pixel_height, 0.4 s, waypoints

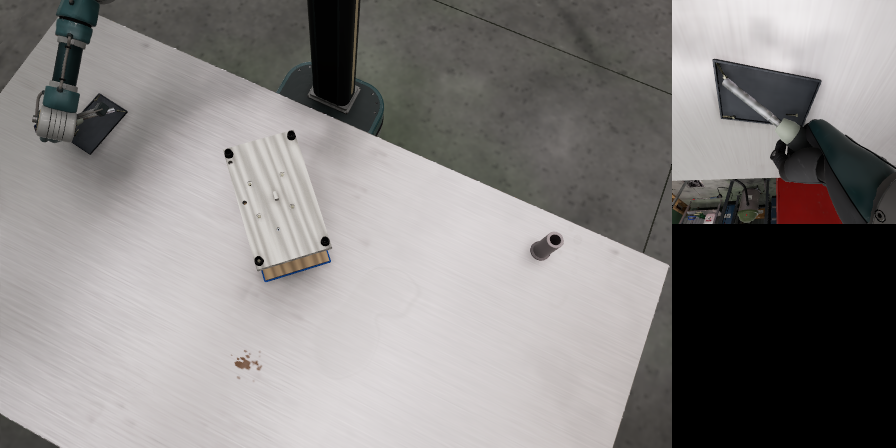R -694 1242 700, -54 26 80, -7 93 -35, 0, tips 35 64 102, 20 38 67, 5 37 67, -9 33 62, -22 32 59. Base. Camera 1310, 1 95 31, 100 -1 0

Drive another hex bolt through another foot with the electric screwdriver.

R052101074498510500500t500501499i501506489m500507493r498509495l499510488 B500500500
